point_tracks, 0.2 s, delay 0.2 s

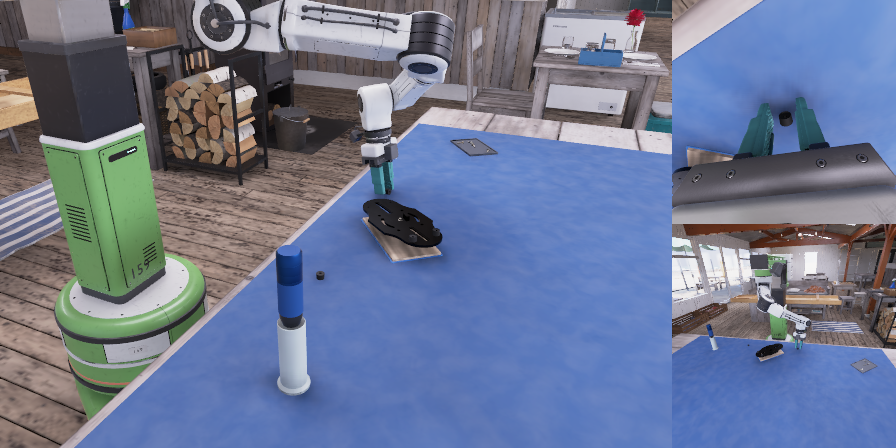R 125 -96 1371, 14 93 34, 63 -35 69, 30. Base. Camera 557, 0 -89 -46
0: (377.7, 141.0, 1.331)
1: (377.6, 189.1, 1.354)
2: (388.3, 183.4, 1.388)
base: (0.000, 0.000, 0.000)

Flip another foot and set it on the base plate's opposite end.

0: (376.8, 141.4, 1.331)
1: (377.2, 189.3, 1.356)
2: (387.3, 183.8, 1.388)
